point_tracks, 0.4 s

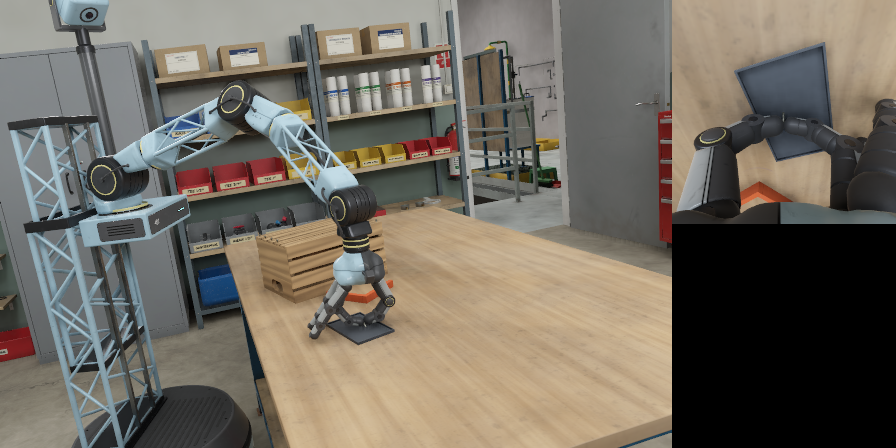R 64 229 1239, 10 98 20, -98 13 -15, 0, tips 0 -13 158, 30 119 162, 0 10 160, -30 115 165. Base. Camera 1250, -13 -97 -20
0: (358.0, 272.5, 1.215)
1: (367.0, 321.7, 1.241)
2: (358.6, 323.1, 1.238)
3: (0.000, -0.013, 0.158)
4: (0.030, 0.119, 0.162)
5: (0.000, 0.010, 0.160)
6: (-0.030, 0.115, 0.165)
base: (0.000, 0.000, 0.000)

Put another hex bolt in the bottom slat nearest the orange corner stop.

0: (356.7, 271.6, 1.214)
1: (366.4, 320.5, 1.240)
2: (357.9, 322.0, 1.237)
3: (0.000, -0.011, 0.157)
4: (0.030, 0.115, 0.165)
5: (0.000, 0.008, 0.159)
6: (-0.030, 0.119, 0.161)
